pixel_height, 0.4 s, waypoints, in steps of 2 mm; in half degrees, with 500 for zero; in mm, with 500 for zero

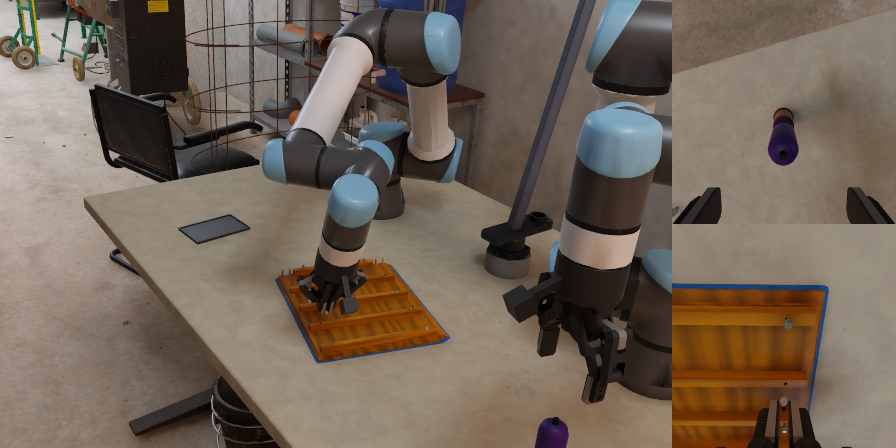R 10 701 1152, -13 92 38, -95 0 -32, 6. L 287 493 683, -1 100 0, -30 0 95, 84. Camera 1547, 2 43 90, 100 -4 0

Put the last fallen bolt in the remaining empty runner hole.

R323293427467500489501 L568367527502501500500
